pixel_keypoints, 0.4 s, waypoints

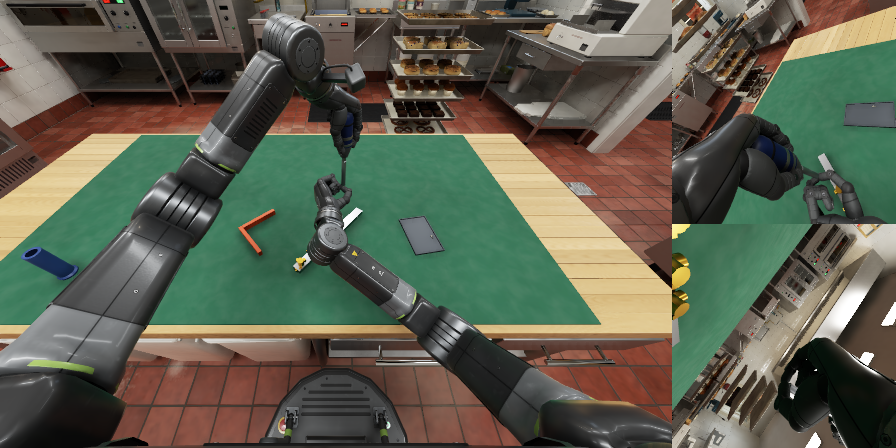R 25 -109 623, 64 -57 52, -77 -49 42, 0, tips 18 40 105, 19 53 107, 7 45 65, -10 42 58, -22 41 53. L 21 -186 523, 3 65 76, -64 60 -49, 23, tips 23 -26 124, 24 -64 125, 6 -64 124, -10 -43 56, -22 -42 50. Base. Head 0 46. Camera 588, 0 -65 -76

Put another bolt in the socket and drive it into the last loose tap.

R479473500t500501500i500499500m500500499r500501498l500500500 L508293497504384505511376491t498467487i498513495m499517492r500500500l501501501 B500500500
